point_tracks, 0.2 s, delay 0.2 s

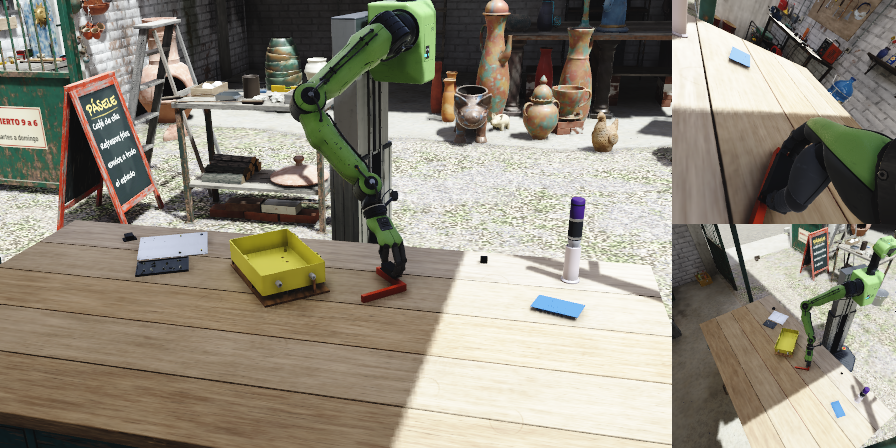R 147 114 1836, 3 93 36, 42 32 -85, 49, tips 15 13 124, 24 78 125, 6 78 125, -10 43 56. Base. Camera 1590, -3 -93 -37
0: (390.5, 223.9, 1.793)
1: (384.1, 261.2, 1.866)
2: (396.8, 270.8, 1.807)
3: (0.015, 0.013, 0.124)
4: (0.024, 0.078, 0.125)
5: (0.006, 0.078, 0.125)
6: (-0.010, 0.043, 0.056)
base: (0.000, 0.000, 0.000)

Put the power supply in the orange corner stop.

0: (377.9, 225.9, 1.803)
1: (372.4, 262.5, 1.874)
2: (383.2, 270.6, 1.831)
3: (0.016, 0.036, 0.120)
4: (0.023, 0.066, 0.124)
5: (0.006, 0.067, 0.122)
6: (-0.010, 0.042, 0.056)
